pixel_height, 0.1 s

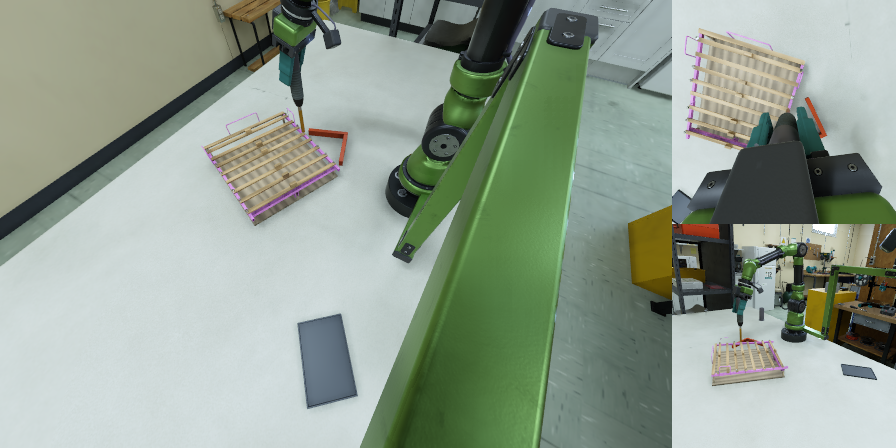R -111 305 579, -30 95 14, 43 0 90, 35. Camera 528, 0 88 47, 100 0 0

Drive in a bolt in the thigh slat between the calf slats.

R289072223500500500465
